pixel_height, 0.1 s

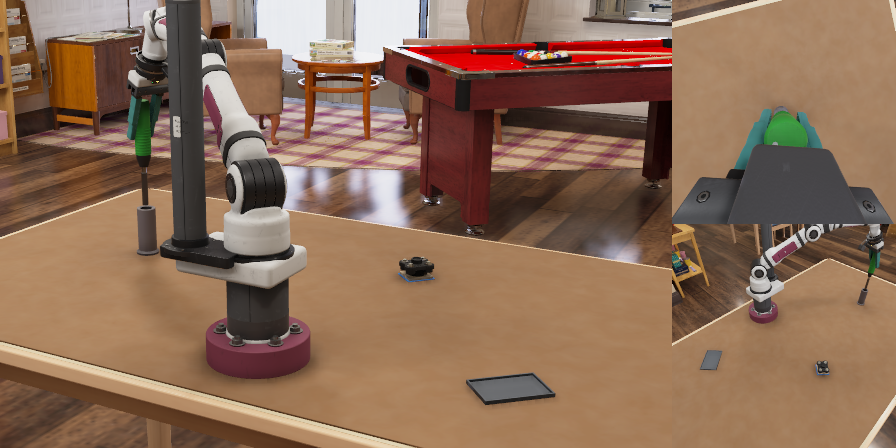R -400 440 2138, -24 93 27, 74 0 67, 32. Camera 701, 0 28 96, 100 -1 0

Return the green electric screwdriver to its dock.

R140138246500500499468
